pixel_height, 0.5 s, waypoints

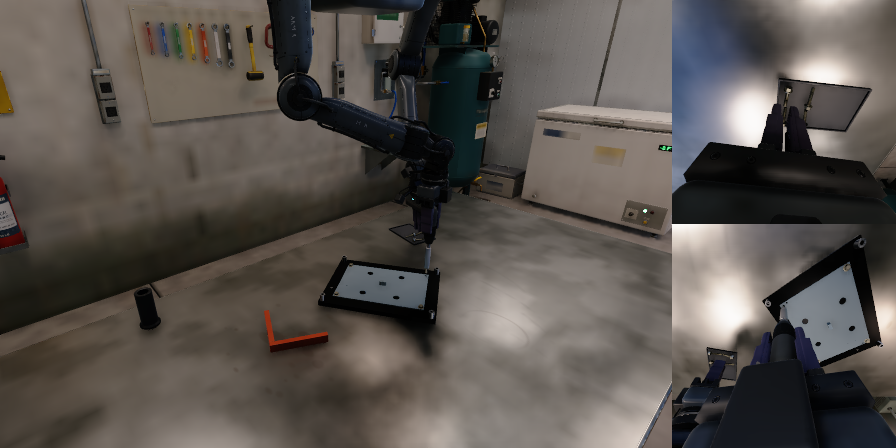R 249 434 968, 1 100 -1, -61 0 -79, 32. L 279 548 1218, 10 99 5, -40 0 91, 11. Base. Camera 608, 0 40 92, 100 1 0

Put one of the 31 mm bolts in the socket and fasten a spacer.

R429228166501500500490 L419230040501500500500 B500500500
